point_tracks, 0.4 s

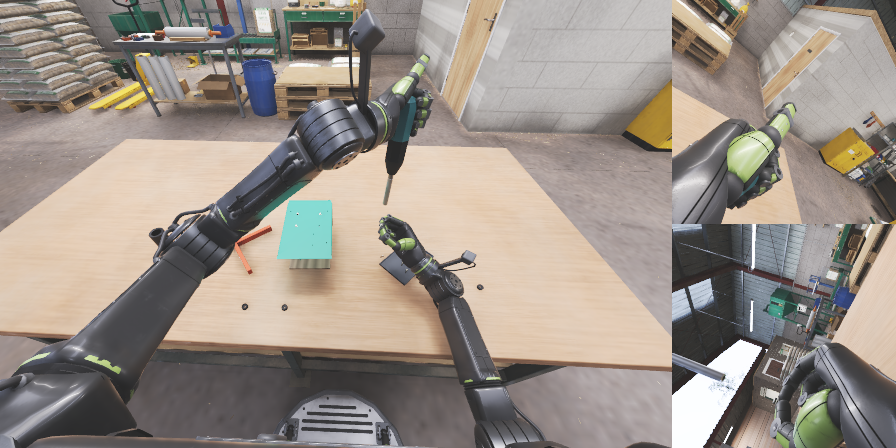R 103 5 574, -90 -33 -29, 5 -74 67, 0, tips 18 39 106, 20 51 108, 7 44 67, -10 42 60, -22 40 54. L 177 -189 379, 99 1 17, 11 72 -69, 0, tips 65 -96 80, 23 -35 66, 5 -34 70, -11 -34 72, -28 -40 76. Base. Head 2 47. Camera 1368, 0 -68 -73
0: (415.9, 239.9, 0.609)
1: (377.1, 228.0, 0.567)
2: (376.6, 221.9, 0.581)
3: (0.018, 0.039, 0.106)
4: (0.020, 0.051, 0.108)
5: (0.007, 0.044, 0.067)
6: (-0.010, 0.042, 0.060)
7: (-0.022, 0.040, 0.054)
10: (373.0, 98.6, 0.359)
11: (446.7, 108.6, 0.372)
12: (441.4, 104.0, 0.386)
13: (0.065, -0.096, 0.080)
14: (0.023, -0.035, 0.066)
15: (0.005, -0.034, 0.070)
16: (-0.011, -0.034, 0.072)
17: (-0.028, -0.040, 0.076)
base: (0.000, 0.000, 0.000)
head: (0.034, 0.819)

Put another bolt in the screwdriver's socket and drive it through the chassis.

0: (416.4, 243.0, 0.603)
1: (376.8, 227.9, 0.568)
2: (377.0, 222.0, 0.581)
3: (0.018, 0.040, 0.105)
4: (0.020, 0.049, 0.106)
7: (-0.021, 0.040, 0.053)
10: (370.4, 124.8, 0.385)
11: (438.0, 132.6, 0.402)
12: (432.9, 127.5, 0.416)
14: (0.022, -0.037, 0.062)
15: (0.005, -0.037, 0.064)
16: (-0.011, -0.035, 0.067)
17: (-0.028, -0.040, 0.074)
